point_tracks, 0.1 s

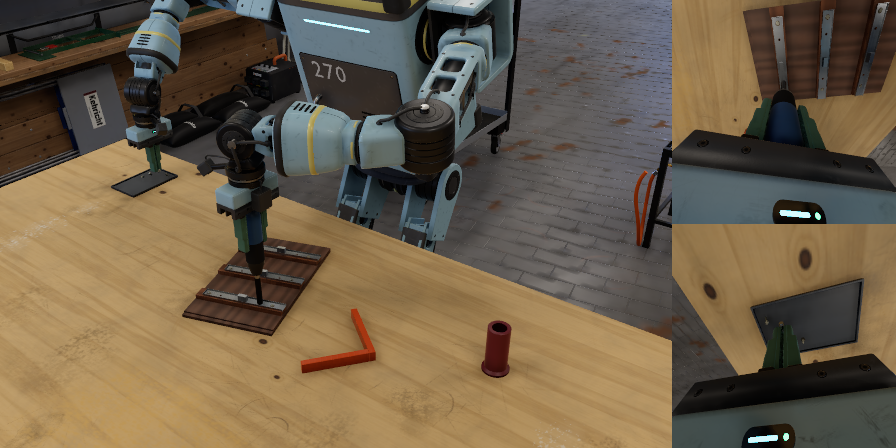R -481 -154 1903, 3 87 50, -63 40 -66, 2. L -154 29 1313, 3 87 50, 63 -40 66, 35. Base. Camera 836, -3 -87 -50
0: (147.3, 123.3, 1.843)
1: (157.9, 164.0, 1.910)
2: (151.3, 166.8, 1.896)
10: (245.6, 180.2, 1.253)
11: (262.0, 232.6, 1.331)
12: (240.7, 245.0, 1.294)
base: (0.000, 0.000, 0.000)

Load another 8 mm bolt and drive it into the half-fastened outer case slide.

0: (147.2, 122.4, 1.829)
1: (158.5, 163.6, 1.895)
2: (152.6, 166.3, 1.882)
10: (246.0, 182.3, 1.255)
11: (255.8, 238.2, 1.321)
12: (247.9, 242.8, 1.308)
